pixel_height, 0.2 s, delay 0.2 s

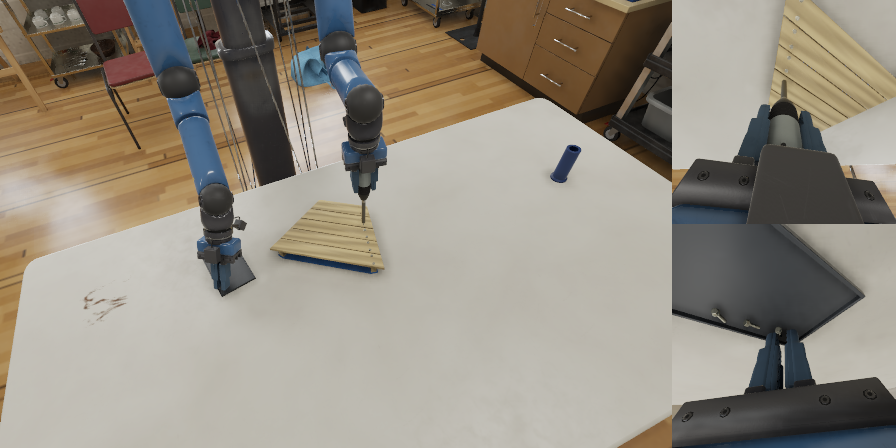R -337 812 501, -10 87 -49, 98 0 -20, 10. L 32 643 665, 0 100 0, -99 0 -17, 33. Base. Camera 832, -4 76 64, 100 6 0

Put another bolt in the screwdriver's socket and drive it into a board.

R221282020500500500498 L363183190500500500467 B500500500
